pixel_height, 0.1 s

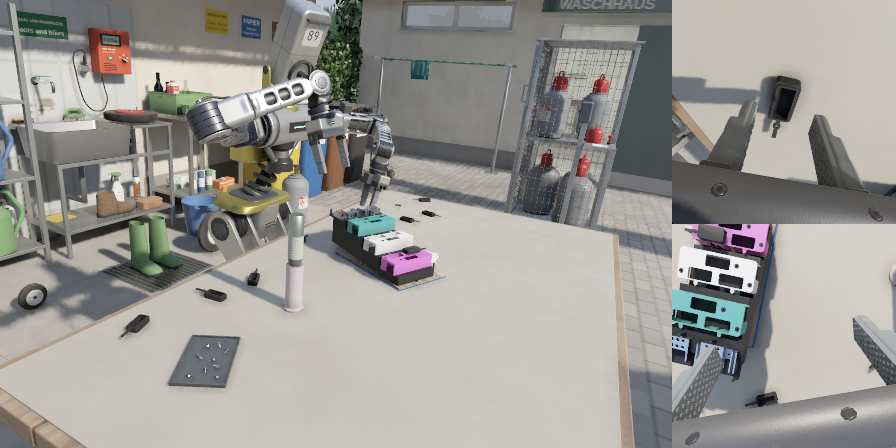R 12 238 1170, 29 94 -17, -50 0 -87, 110. L 146 466 1618, -22 97 -14, 53 0 -85, 45. Base. Camera 526, 2 32 95, 100 -7 0

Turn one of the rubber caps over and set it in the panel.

R333165288 L366206052500500500501 B500500500
